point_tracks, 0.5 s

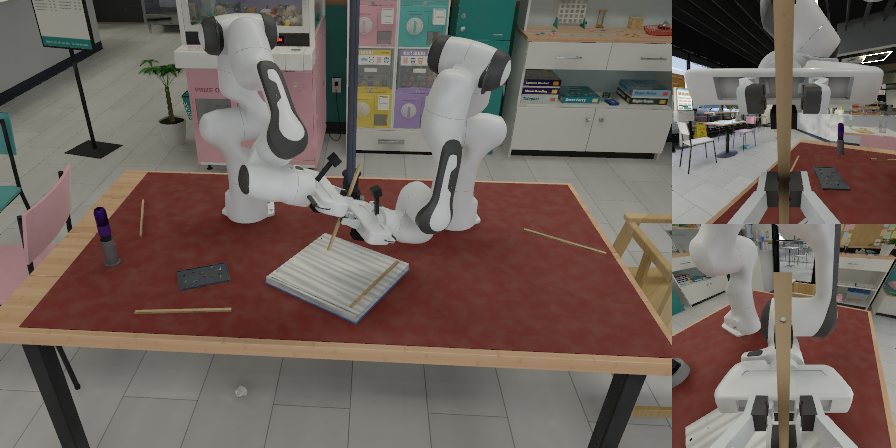R 24 -73 1451, 88 12 47, 36 48 -80, 26. L 21 -14 1486, -88 -12 -47, -36 -48 80, 8. Camera 973, 0 -86 -51
0: (302.9, 188.3, 1.395)
1: (340.7, 191.4, 1.469)
2: (347.2, 199.1, 1.433)
10: (379.8, 223.1, 1.542)
11: (340.8, 215.4, 1.497)
12: (344.6, 220.2, 1.475)

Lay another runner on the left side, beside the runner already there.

0: (302.5, 188.3, 1.395)
1: (342.1, 193.6, 1.459)
2: (345.0, 196.9, 1.443)
10: (379.9, 223.1, 1.542)
11: (341.3, 216.0, 1.494)
12: (344.1, 219.5, 1.478)
